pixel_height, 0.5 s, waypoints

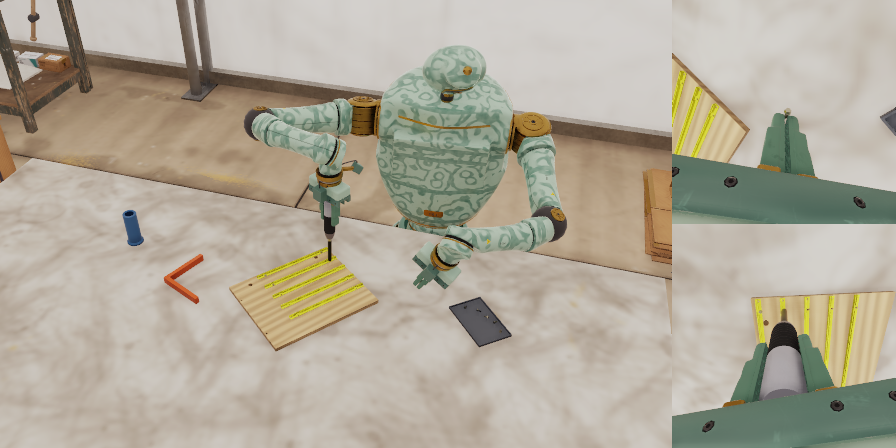R -16 1073 1406, 0 100 1, 69 0 -73, 30. L 218 1172 1258, -35 89 30, 72 45 -52, 2. Base. Camera 1240, 0 61 79, 100 0 0

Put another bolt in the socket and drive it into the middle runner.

R329218163500500500490 L386279067551414478498 B500500500
